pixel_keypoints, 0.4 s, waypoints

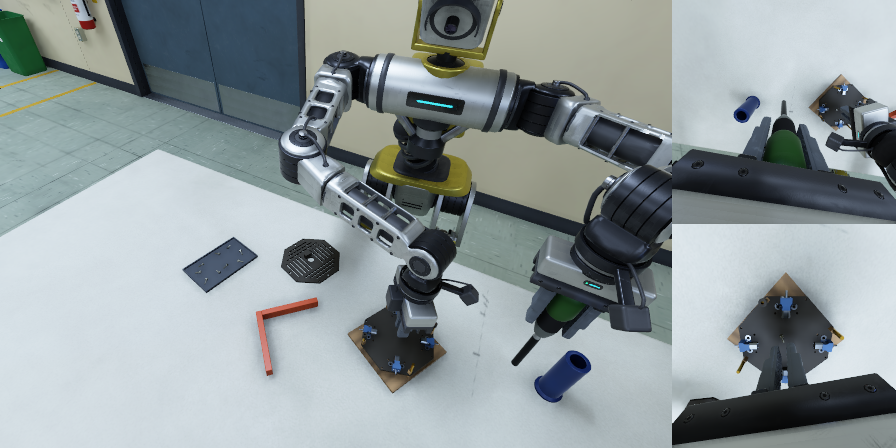R 128 198 673, -7 73 68, 4 68 -73, 10. L 297 133 485, -5 73 68, -88 -36 33, 36. Base. Camera 658, 4 -73 -68

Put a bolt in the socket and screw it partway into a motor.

R576608530561651528564674522 L760556499695631496731653502 B500500500
